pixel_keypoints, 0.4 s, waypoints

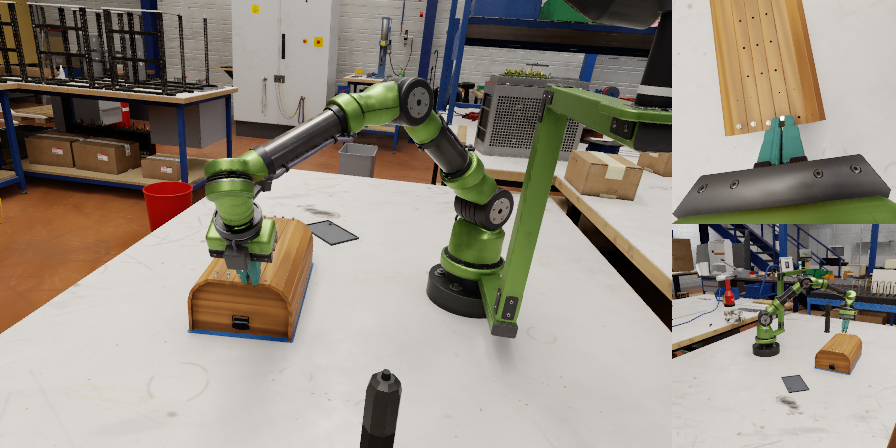R -143 84 743, -2 64 77, 100 9 -4, 6. Camera 493, 7 -93 -37

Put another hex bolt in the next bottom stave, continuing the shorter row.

R404508501409574501420575501
